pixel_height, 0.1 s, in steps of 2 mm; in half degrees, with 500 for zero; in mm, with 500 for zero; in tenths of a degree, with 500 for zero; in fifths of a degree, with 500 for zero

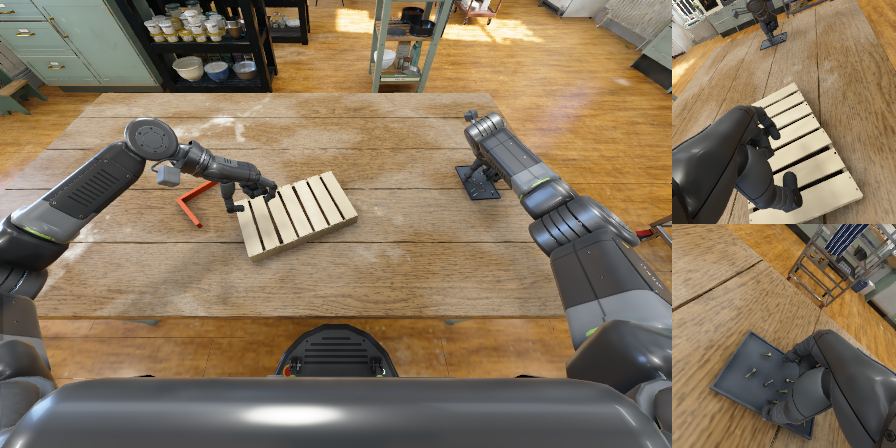R 466 541 516, -1 100 5, 100 1 9, 44, tips 16 7 126, 15 88 128, 6 45 63, -10 43 56, -22 42 51. L -191 433 318, 12 97 -20, -90 2 -43, 29, tips 17 -16 107, 16 -78 108, 6 -44 74, -10 -40 66, -21 -39 60. Base. Head 0 53. Camera 1322, 0 85 53, 100 0 0

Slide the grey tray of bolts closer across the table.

R477178389500496500501t500501500i500503500m500499502r500500501l500499501 L255206444500500500499t500500500i500500500m500500500r500500499l500500500 B500500500
